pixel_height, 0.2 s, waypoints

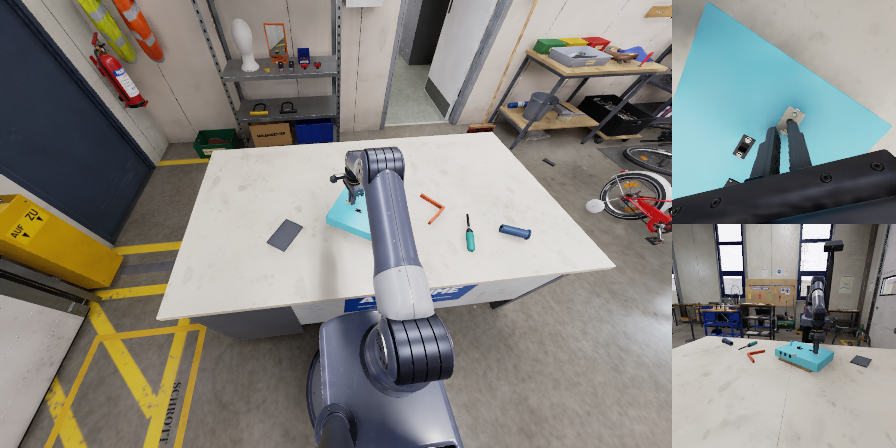R 73 760 683, 0 100 -1, -39 0 92, 12. Base. Head -6 54. Camera 843, 0 81 59, 100 0 0

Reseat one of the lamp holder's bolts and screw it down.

R351200082500512500500
